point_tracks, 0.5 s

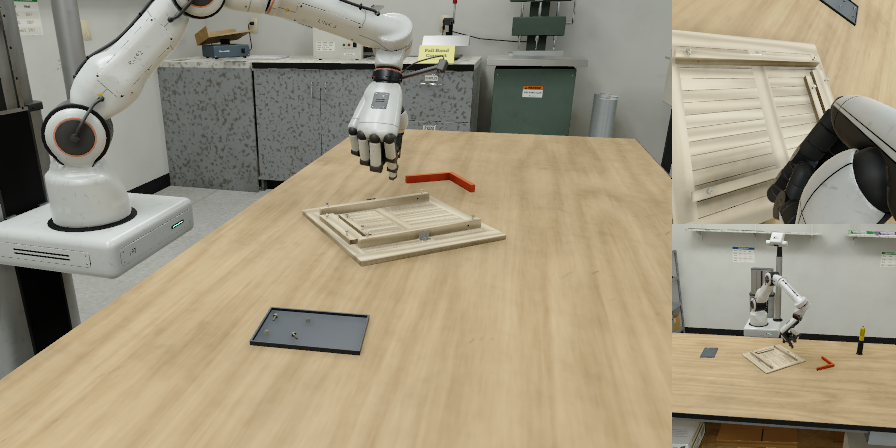R 123 -115 1261, 11 81 58, -35 58 -73, 0, tips 30 62 114, 25 65 176, 9 62 106, -14 57 94, -31 55 84. Base. Camera 1167, -1 -94 -34
0: (386.7, 122.7, 1.192)
1: (391.2, 169.3, 1.269)
2: (388.7, 173.9, 1.254)
3: (0.030, 0.062, 0.114)
4: (0.025, 0.065, 0.176)
5: (0.009, 0.062, 0.106)
6: (-0.014, 0.057, 0.094)
7: (-0.031, 0.055, 0.084)
base: (0.000, 0.000, 0.000)

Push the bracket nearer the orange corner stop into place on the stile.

0: (381.2, 122.0, 1.207)
1: (384.3, 172.0, 1.272)
2: (384.6, 175.5, 1.254)
3: (0.030, 0.063, 0.114)
4: (0.024, 0.068, 0.177)
